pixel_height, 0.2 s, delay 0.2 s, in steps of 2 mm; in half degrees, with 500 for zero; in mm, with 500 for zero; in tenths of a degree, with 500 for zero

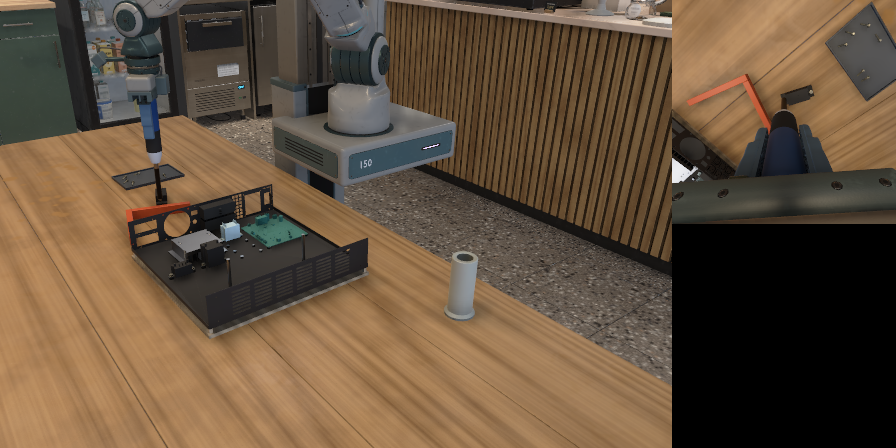R -385 373 1226, 0 100 0, -4 0 100, 32. Base. Camera 1304, 0 43 90, 100 0 0

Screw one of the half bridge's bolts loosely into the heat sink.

R151128467500498500468 B500500500
